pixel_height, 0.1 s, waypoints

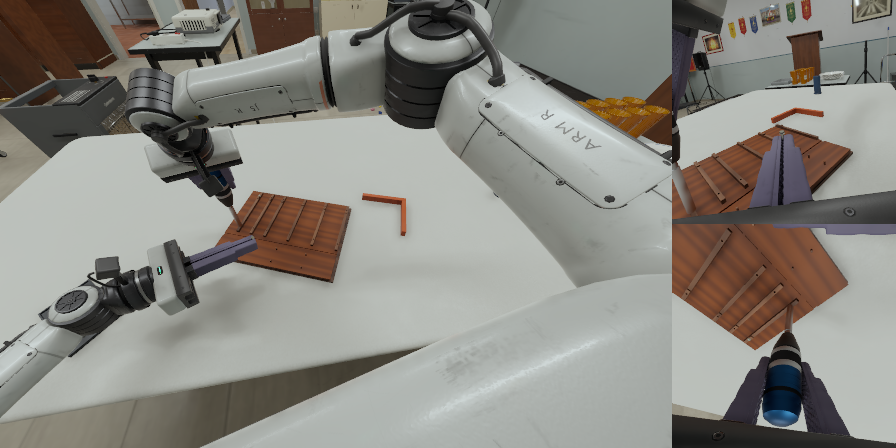R -265 336 397, -23 86 46, -90 0 -44, 37. L -181 388 270, 81 13 57, 58 -1 -82, 2. Base. Head -20 50. Camera 492, 0 77 64, 100 0 0

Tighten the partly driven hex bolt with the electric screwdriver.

R220185153500500500490 L249243103500500500498 B500500500 E501501
